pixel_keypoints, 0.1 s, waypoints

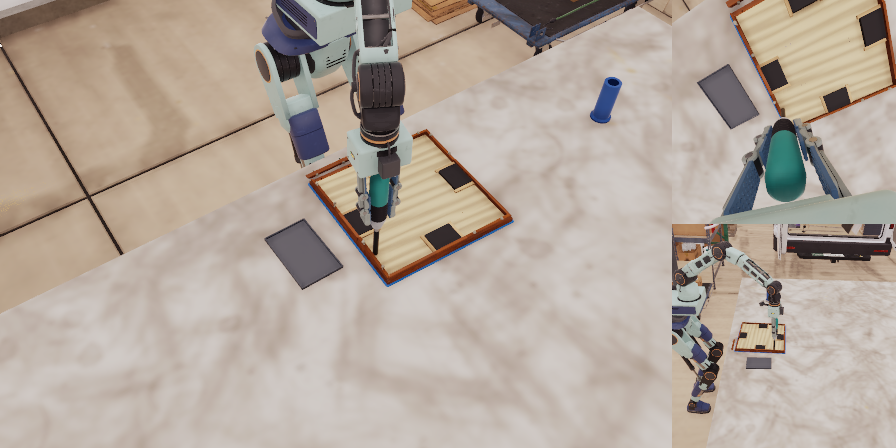R 77 -27 1240, 3 65 76, 93 -29 21, 35. Base. Camera 1099, -1 -63 -78

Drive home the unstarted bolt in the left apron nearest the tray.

R542405500536477503545472497 B500501500
